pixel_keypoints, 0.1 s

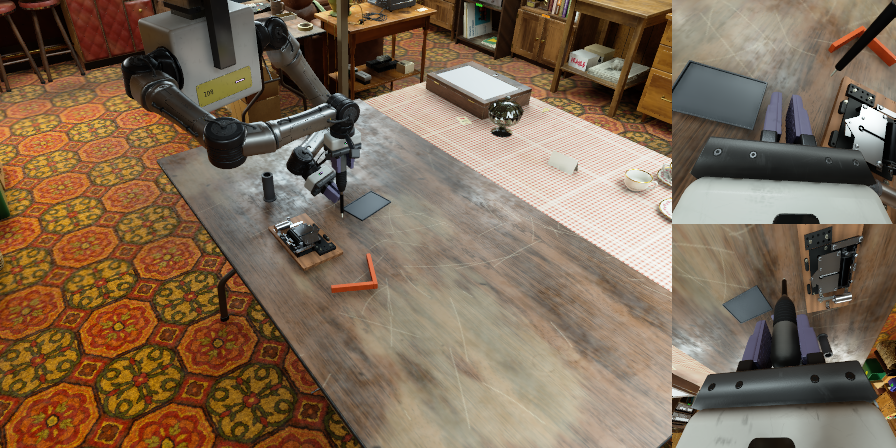R 19 -173 1541, 1 77 63, -87 32 -37, 32. L 3 -92 1739, 72 68 -16, -61 50 -62, 10. Base. Camera 1083, -2 -79 -62

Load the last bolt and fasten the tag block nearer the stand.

R488354509492407505487409512 L474421500496461498504453502 B500500500
